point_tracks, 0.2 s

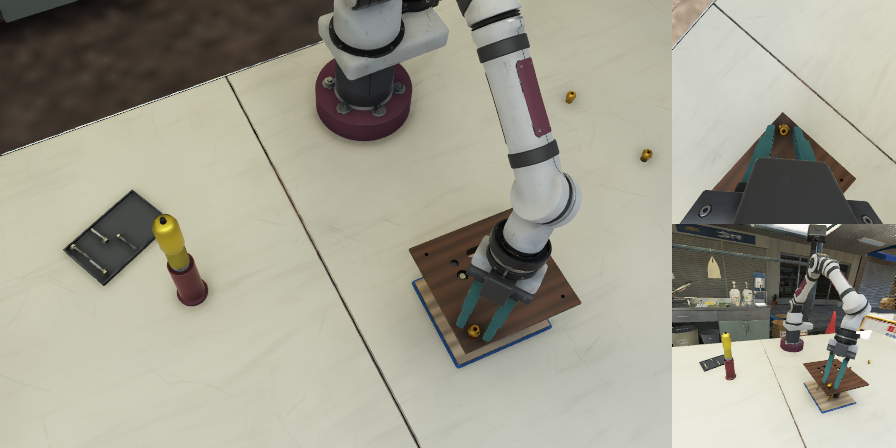R 185 132 927, -15 66 73, -87 -44 22, 26. Camera 1005, 0 -49 -87
0: (506.2, 267.2, 0.839)
1: (492.2, 332.1, 0.922)
2: (460.0, 315.4, 0.932)

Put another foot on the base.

0: (522.0, 253.0, 0.820)
1: (507.2, 320.4, 0.903)
2: (474.0, 303.9, 0.913)
